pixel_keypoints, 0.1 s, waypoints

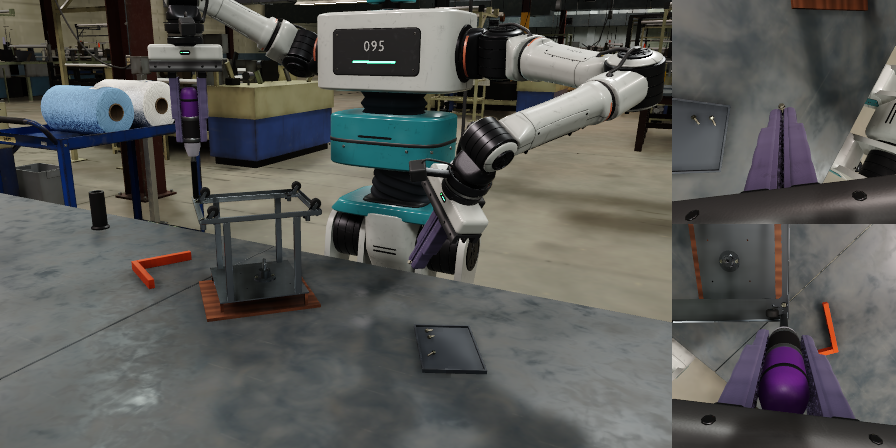R -276 -169 1093, 0 96 29, -99 4 -15, 32. L 143 61 984, -28 67 69, -26 -74 62, 2. Base. Camera 459, 0 -96 -29

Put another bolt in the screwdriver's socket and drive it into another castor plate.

R352273501368369500345370502 L608474512574533512575544515 B499500500
